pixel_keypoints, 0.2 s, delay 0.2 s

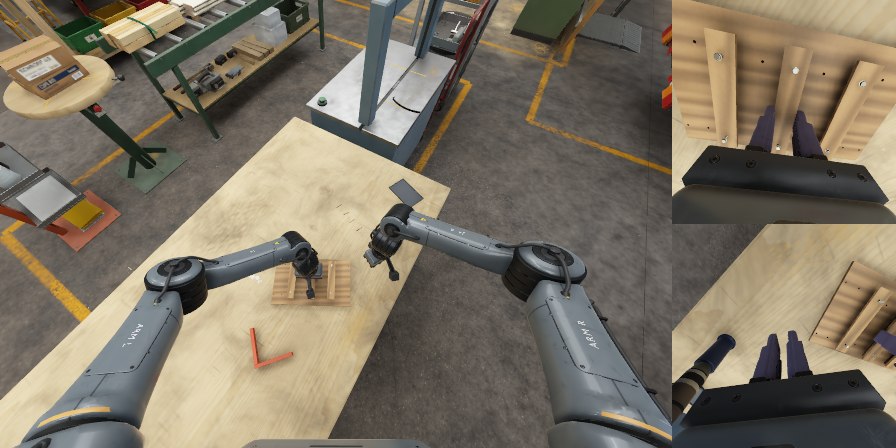R 144 137 815, 0 43 90, -87 45 -21, 14. L -96 209 890, 1 43 90, -100 -2 2, 28. Base. Head 0 64. Camera 930, 0 -44 -90

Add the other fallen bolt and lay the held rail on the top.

R544538500 L472565501470576501479577501 B500500500 E501500
